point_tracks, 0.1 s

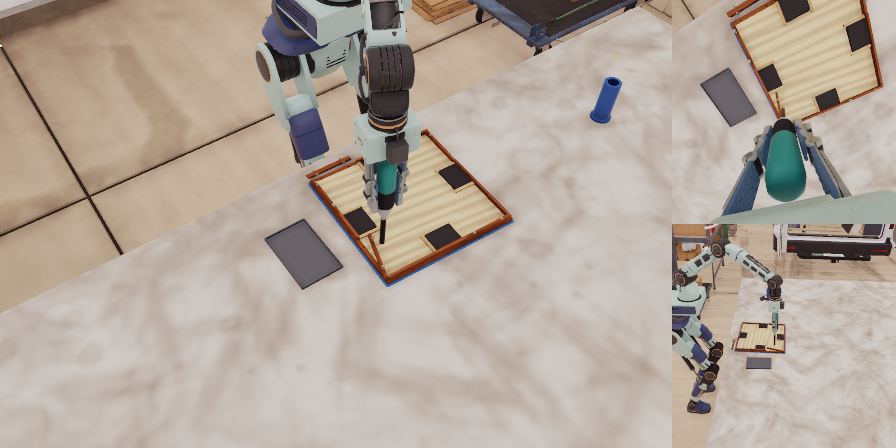R 89 -49 1222, 3 65 76, 93 -29 21, 35. Base. Camera 1099, -1 -63 -78
0: (385.7, 146.7, 1.131)
1: (370.1, 200.1, 1.216)
2: (398.2, 191.4, 1.227)
base: (0.000, 0.000, 0.000)

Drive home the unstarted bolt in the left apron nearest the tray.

0: (384.9, 147.6, 1.142)
1: (378.7, 197.7, 1.231)
2: (388.9, 194.5, 1.235)
